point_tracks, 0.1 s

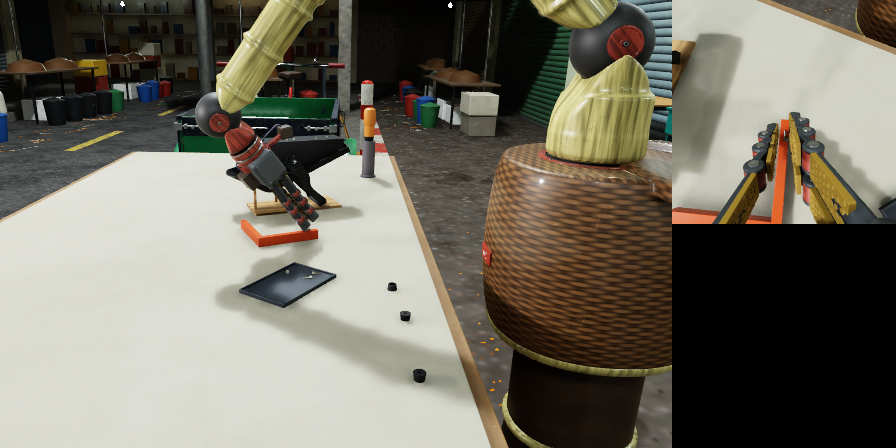R -68 -17 1149, 52 65 56, 53 26 -81, 13. Base. Camera 400, 1 -95 -31
0: (268.6, 174.8, 1.082)
1: (298.6, 213.0, 1.162)
2: (306.3, 217.0, 1.135)
base: (0.000, 0.000, 0.000)

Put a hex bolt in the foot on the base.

0: (259.1, 188.9, 1.074)
1: (297.5, 214.9, 1.160)
2: (305.6, 218.9, 1.134)
